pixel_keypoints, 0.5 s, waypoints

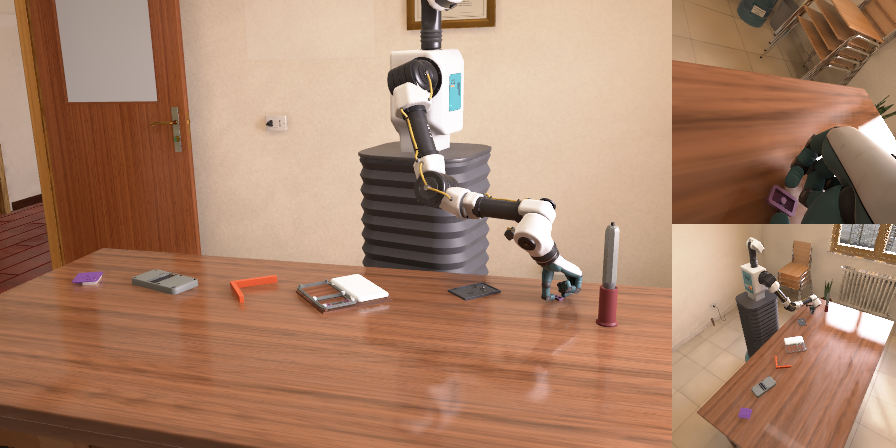R 562 193 1797, 4 97 25, 90 -14 41, 13, tips 17 28 106, 17 67 108, 7 44 74, -10 40 66, -22 39 59. Base. Camera 653, -4 -97 -25

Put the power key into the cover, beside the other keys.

R722547500714616499727612501t500499500i500500500m500500500r500500500l500500500 B500500500
